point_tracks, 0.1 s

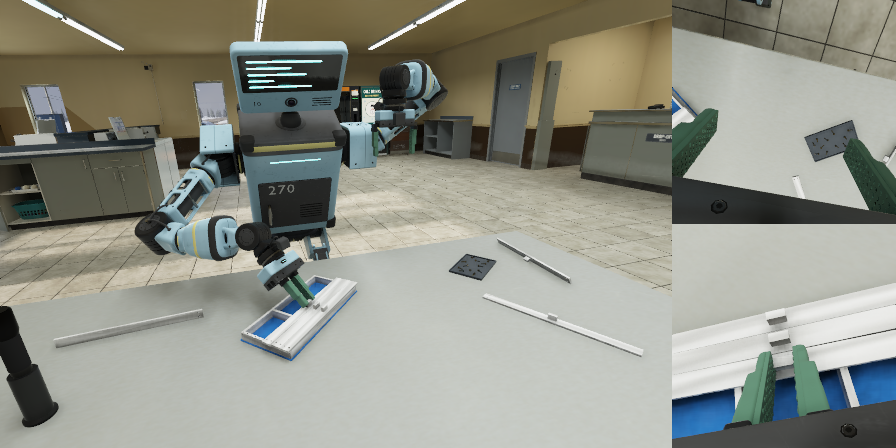R -73 185 805, 65 75 -12, -50 30 -81, 17. L 181 -228 1023, 4 95 32, 97 -12 22, 110. Base. Camera 474, -4 -95 -32
0: (274.6, 261.3, 0.820)
1: (309.6, 294.8, 0.820)
2: (301.0, 302.2, 0.790)
10: (393.6, 109.3, 0.984)
11: (412.2, 148.5, 1.037)
12: (373.4, 151.5, 1.009)
base: (0.000, 0.000, 0.000)

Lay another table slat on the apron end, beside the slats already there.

0: (275.3, 262.4, 0.820)
1: (308.5, 297.7, 0.813)
2: (303.8, 301.7, 0.797)
10: (393.7, 109.4, 0.984)
11: (412.3, 148.6, 1.037)
12: (373.5, 151.6, 1.008)
